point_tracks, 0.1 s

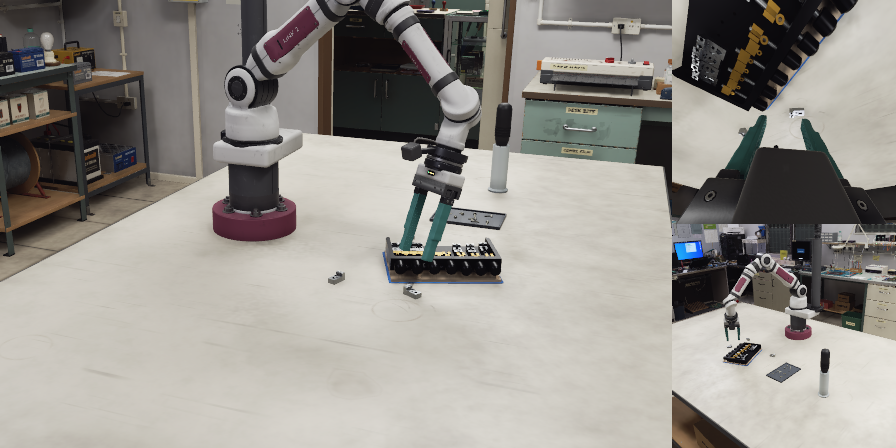R 135 41 1291, -29 95 12, 53 26 -81, 50. Camera 532, 1 -94 -33
0: (437.8, 178.9, 1.277)
1: (403.5, 241.8, 1.320)
2: (429.3, 253.8, 1.263)

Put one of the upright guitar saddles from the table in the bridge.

0: (434.1, 191.9, 1.265)
1: (396.1, 255.0, 1.299)
2: (425.8, 267.5, 1.247)
